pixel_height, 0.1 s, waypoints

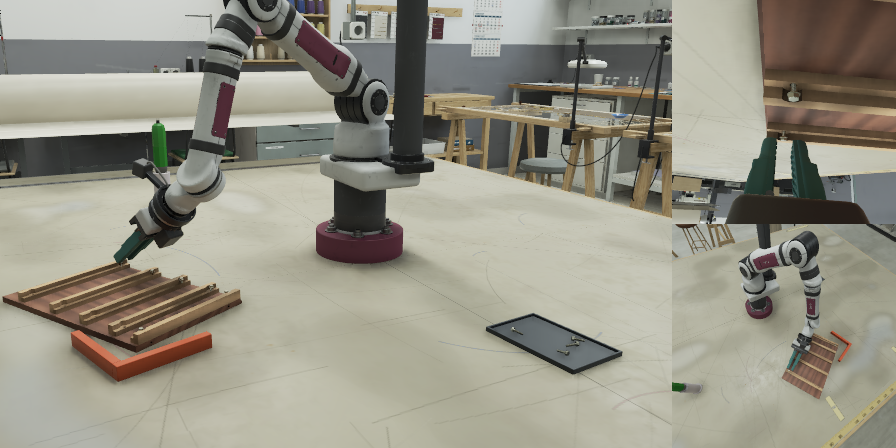R -358 339 1047, -65 63 43, -55 0 -83, 12. Camera 379, 0 26 97, 100 0 0

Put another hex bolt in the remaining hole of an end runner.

R127250049501500500499
